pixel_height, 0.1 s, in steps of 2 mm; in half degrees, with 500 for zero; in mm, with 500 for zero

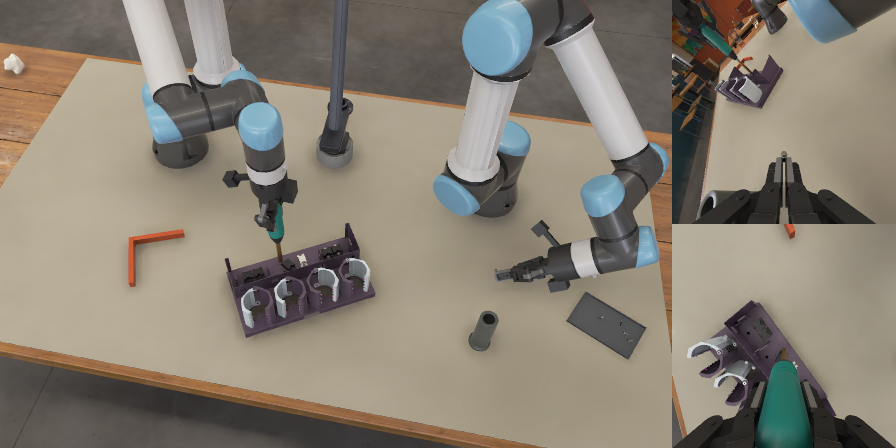R -127 1046 779, 1 100 2, 27 -2 96, 36. L 377 1140 692, -80 59 12, 51 56 65, 2. Camera 2011, 0 81 59, 100 0 0

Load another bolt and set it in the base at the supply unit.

R273216481499500500490 L483267440527488519498
